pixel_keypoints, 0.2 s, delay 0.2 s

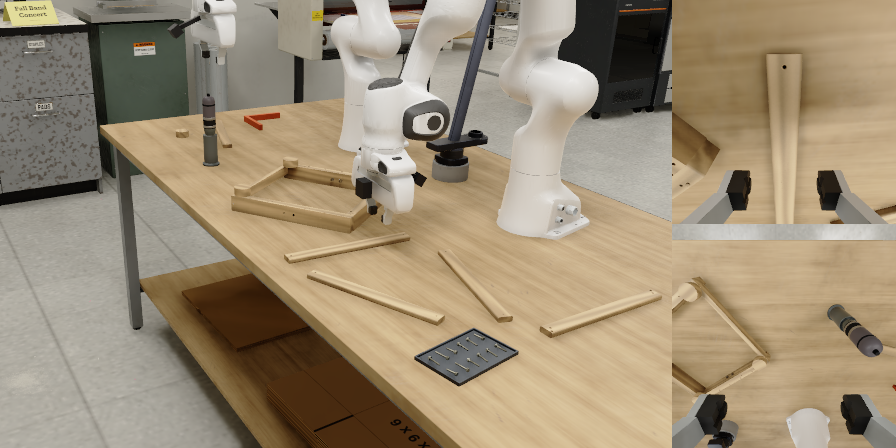R -307 -418 1837, -2 92 39, -52 -34 78, 80. L 93 -23 1585, -2 92 38, 45 35 -82, 46. Camera 658, 3 -92 -38

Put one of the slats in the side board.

R375174500 L544427509
